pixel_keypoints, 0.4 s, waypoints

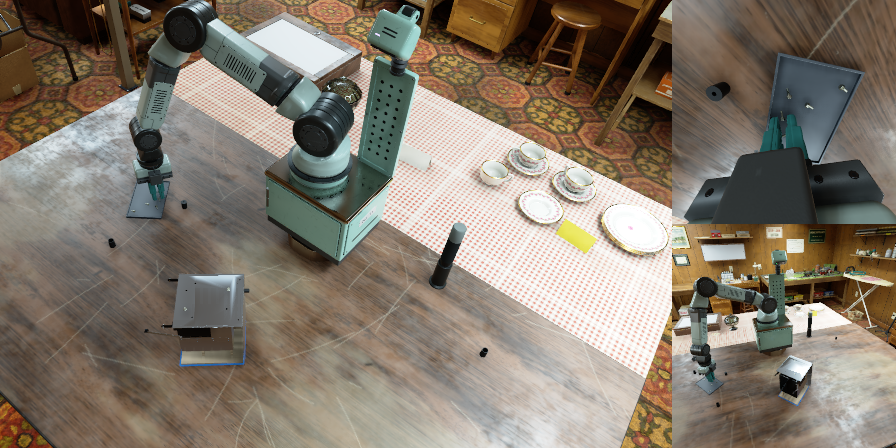R -514 -88 1591, -10 66 74, -91 24 -34, 11. Camera 1198, 10 -66 -75

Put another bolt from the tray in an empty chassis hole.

R316407500325453499319454501
